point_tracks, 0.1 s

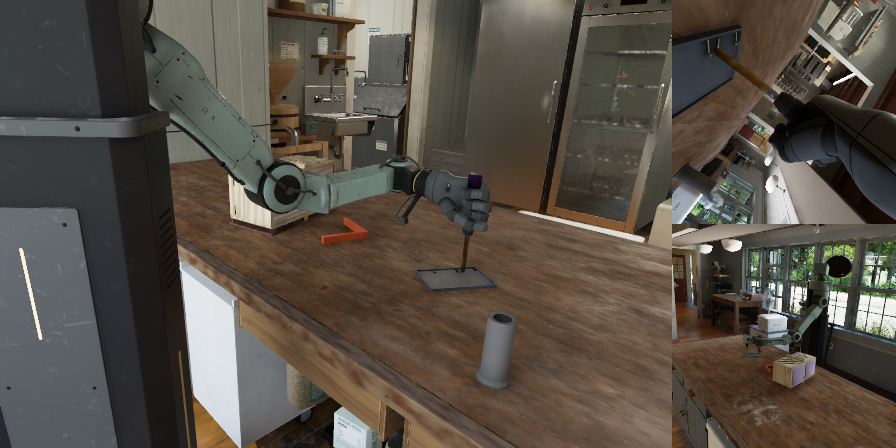R 283 -12 886, 5 36 -93, 100 5 7, 0, tips 44 76 123, 27 50 77, 7 48 77, -14 45 71. Base. Camera 425, 2 -95 -32
0: (459.2, 198.1, 0.998)
1: (473.0, 216.6, 0.886)
2: (482.8, 217.1, 0.887)
3: (0.044, 0.076, 0.123)
4: (0.027, 0.050, 0.077)
5: (0.007, 0.048, 0.077)
6: (-0.014, 0.045, 0.071)
base: (0.000, 0.000, 0.000)

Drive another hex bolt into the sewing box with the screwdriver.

0: (457.5, 199.0, 0.997)
1: (476.2, 217.0, 0.884)
2: (485.7, 217.4, 0.887)
3: (0.043, 0.078, 0.122)
4: (0.028, 0.057, 0.071)
5: (0.007, 0.051, 0.075)
6: (-0.014, 0.046, 0.069)
